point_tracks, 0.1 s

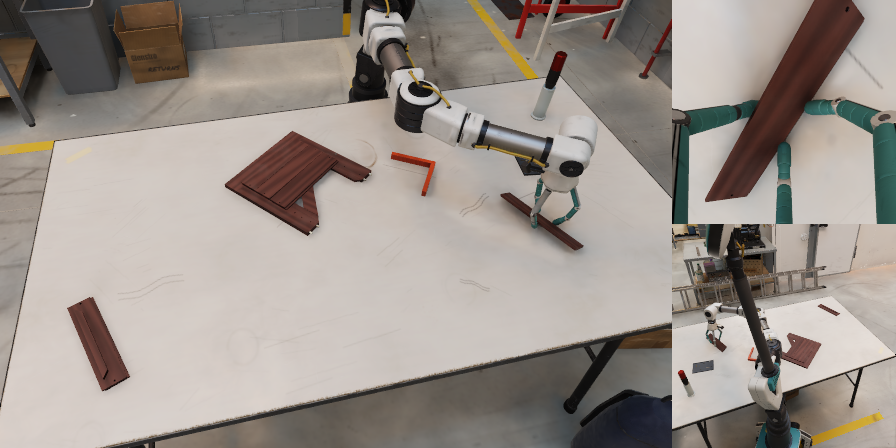R 550 -15 1352, 7 60 79, 78 -52 33, 50, tips 0 -32 200, 27 16 200, -27 16 200. Base. Camera 1783, 1 -66 -76
0: (554.5, 187.5, 1.256)
1: (533.4, 224.2, 1.340)
2: (550.5, 210.5, 1.363)
3: (0.000, -0.032, 0.200)
4: (0.027, 0.016, 0.200)
5: (-0.027, 0.016, 0.200)
base: (0.000, 0.000, 0.000)

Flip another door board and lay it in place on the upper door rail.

0: (555.5, 187.3, 1.260)
1: (532.0, 225.6, 1.338)
2: (550.3, 211.7, 1.367)
3: (0.000, -0.037, 0.200)
4: (0.032, 0.019, 0.200)
5: (-0.032, 0.019, 0.200)
base: (0.000, 0.000, 0.001)
